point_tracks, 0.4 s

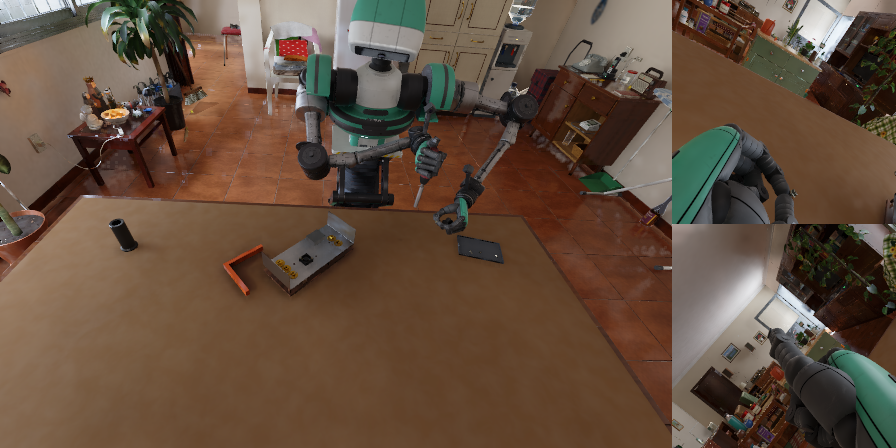R 295 -151 766, 62 50 -60, -78 27 -57, 0, tips 66 94 80, 21 36 68, 5 32 57, -11 29 53, -28 35 67. L 314 2 967, -92 39 0, -26 -62 74, 0, tips 18 -39 106, 19 -52 108, 7 -43 71, -9 -41 63, -21 -39 57. Base. Camera 1515, 7 -73 -68
0: (415.3, 146.1, 0.838)
1: (454.7, 162.3, 0.772)
2: (450.3, 163.5, 0.760)
3: (0.066, 0.094, 0.080)
4: (0.021, 0.036, 0.068)
5: (0.005, 0.032, 0.057)
6: (-0.011, 0.029, 0.053)
7: (-0.028, 0.035, 0.067)
10: (469.1, 208.9, 0.967)
11: (432.6, 221.8, 0.974)
12: (435.8, 225.7, 0.959)
13: (0.018, -0.039, 0.106)
14: (0.019, -0.052, 0.108)
15: (0.007, -0.043, 0.071)
16: (-0.009, -0.041, 0.063)
17: (-0.021, -0.039, 0.057)
base: (0.000, 0.000, 0.000)

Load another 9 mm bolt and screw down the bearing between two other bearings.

0: (415.7, 145.9, 0.838)
1: (454.9, 162.2, 0.771)
2: (450.4, 163.4, 0.760)
3: (0.064, 0.095, 0.080)
4: (0.022, 0.037, 0.064)
5: (0.005, 0.035, 0.057)
6: (-0.012, 0.031, 0.051)
7: (-0.027, 0.036, 0.063)
10: (455.3, 207.8, 0.996)
11: (424.3, 220.8, 0.968)
12: (428.6, 224.4, 0.955)
13: (0.018, -0.040, 0.105)
14: (0.019, -0.050, 0.107)
16: (-0.010, -0.041, 0.062)
